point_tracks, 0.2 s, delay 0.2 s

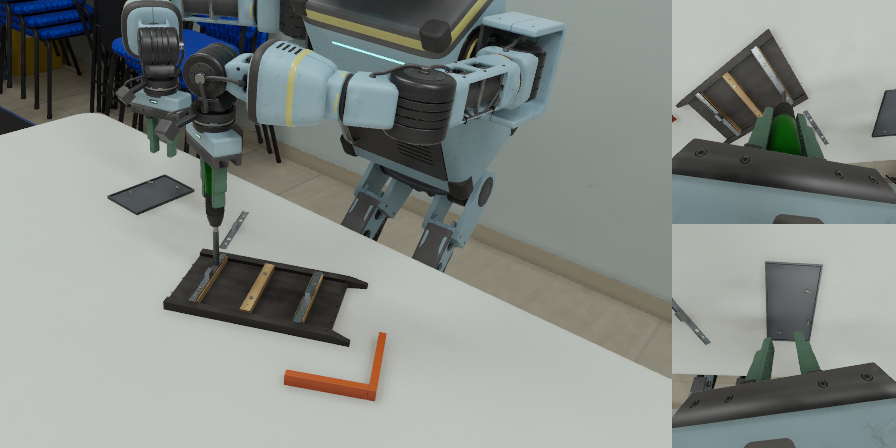R -348 -153 1407, -8 86 50, -92 -26 30, 30. L -200 -48 1139, -8 86 50, -53 -46 71, 31. Base. Camera 1461, 8 -86 -50
0: (159.5, 90.2, 1.348)
1: (172.7, 150.1, 1.400)
2: (151.9, 144.5, 1.415)
10: (212.2, 125.0, 1.080)
11: (206.4, 187.0, 1.158)
12: (218.9, 200.4, 1.121)
base: (0.000, 0.000, 0.000)

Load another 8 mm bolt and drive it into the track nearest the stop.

0: (159.4, 90.3, 1.348)
1: (172.5, 150.1, 1.400)
2: (151.9, 144.6, 1.415)
10: (212.6, 124.8, 1.078)
11: (210.9, 190.9, 1.145)
12: (215.8, 196.1, 1.131)
